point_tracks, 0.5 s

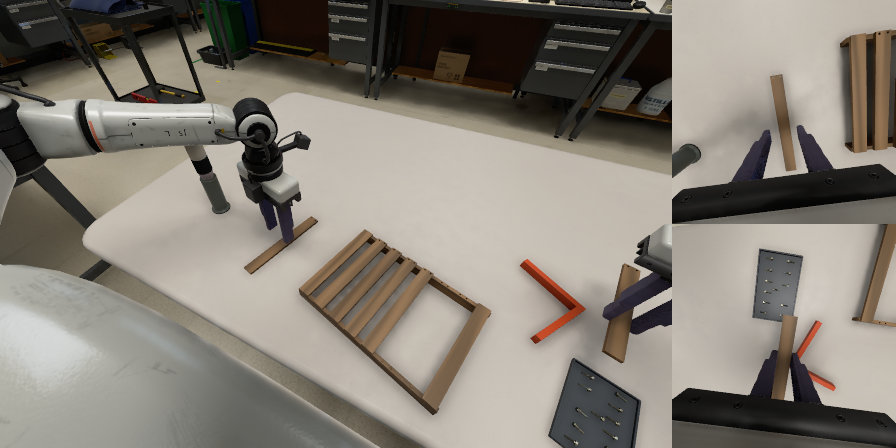R 469 152 440, 0 67 74, -74 -50 45, 24. L -128 14 621, 0 67 75, 74 50 -45, 48. Base. Head 27 48. Camera 523, 0 -67 -74
0: (697.2, 278.4, 0.351)
1: (641.0, 325.8, 0.430)
2: (608.0, 308.2, 0.450)
10: (269.4, 189.1, 0.532)
11: (288.8, 236.7, 0.606)
12: (269.5, 221.6, 0.636)
base: (0.000, 0.000, 0.000)
head: (0.477, 0.838)

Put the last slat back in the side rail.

0: (697.0, 278.6, 0.351)
1: (631.6, 321.0, 0.436)
2: (616.6, 313.0, 0.445)
10: (272.7, 203.2, 0.560)
11: (290.9, 247.0, 0.634)
12: (272.1, 232.2, 0.664)
